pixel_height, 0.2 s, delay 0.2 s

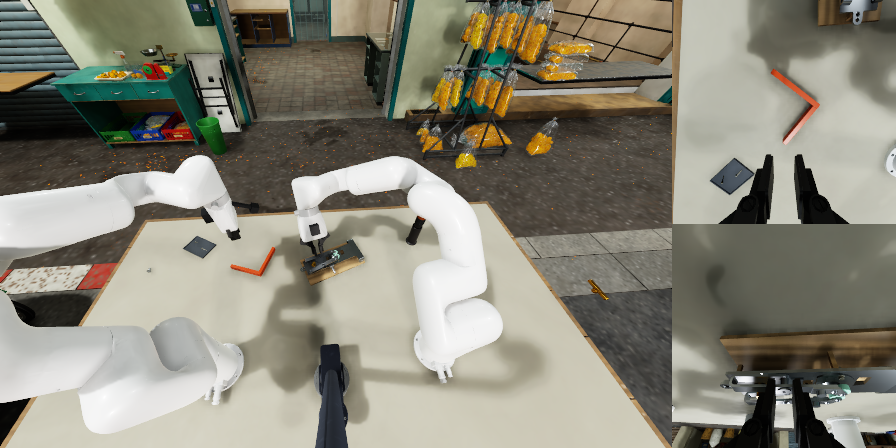R -74 732 503, 17 88 -44, 93 1 36, 17. L -354 603 486, 0 100 0, 36 0 -93, 21. Camera 805, 0 76 65, 100 0 0

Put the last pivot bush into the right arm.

R316247075500500500512 L232231202500501500500
